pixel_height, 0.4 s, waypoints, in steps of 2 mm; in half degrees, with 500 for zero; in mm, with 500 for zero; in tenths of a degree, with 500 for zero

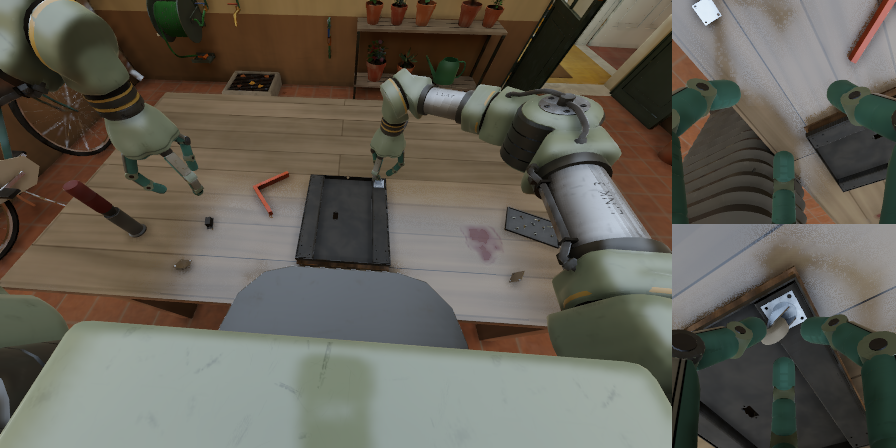R 142 503 508, 0 100 2, 44 2 -90, 30, tips 0 -23 146, 19 11 147, -20 11 147. L -311 339 318, 0 100 0, 8 0 100, 69, tips 0 43 147, 37 -21 146, -37 -21 146. Base. Camera 1359, 0 85 53, 100 0 0

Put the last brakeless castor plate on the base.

R381167436t500500500i500500500m501500500 L182179510500500500501t500500500i500500500m500500500 B500500500
